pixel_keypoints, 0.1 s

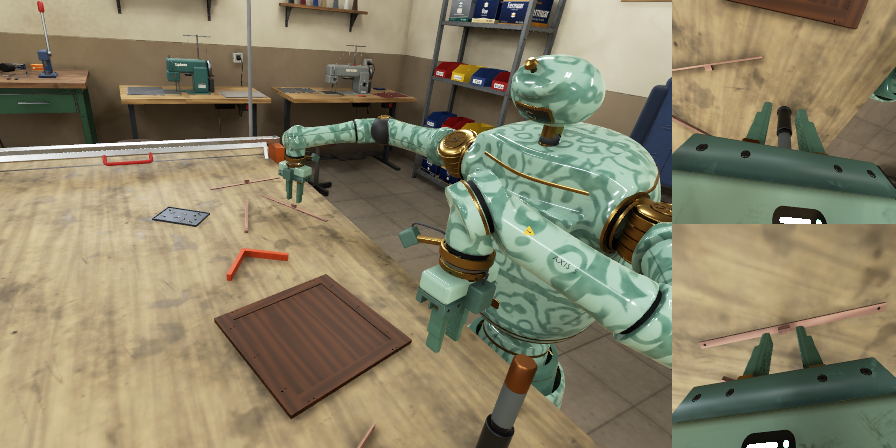R -147 -93 1396, -8 89 45, 81 32 -49, 34. L 158 164 582, -8 89 45, 80 -21 56, 34. Base. Camera 598, 8 -89 -45

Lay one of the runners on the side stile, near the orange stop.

R459417506452462506463468506 L625563500
